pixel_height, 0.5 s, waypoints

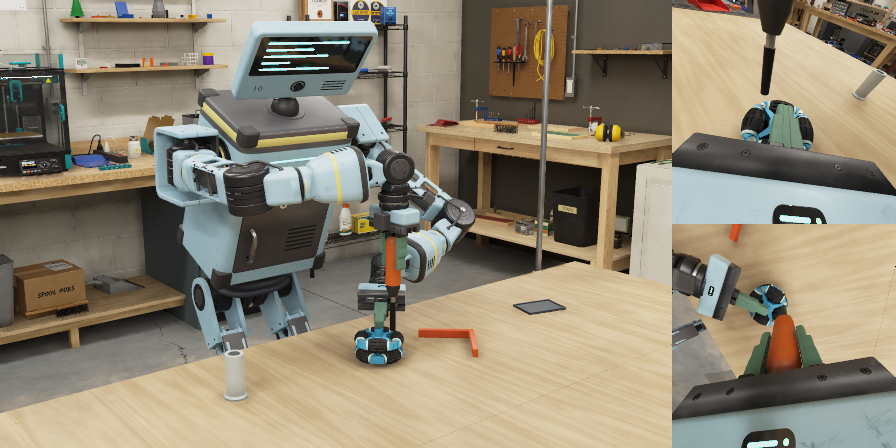R 119 472 1707, -1 100 0, 62 0 -78, 34. L 90 623 1752, -11 29 -95, -99 0 12, 0. Base. Camera 707, 0 22 98, 100 1 0

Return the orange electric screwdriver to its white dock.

R385254253500500500466 L378316095510500499520 B500500500
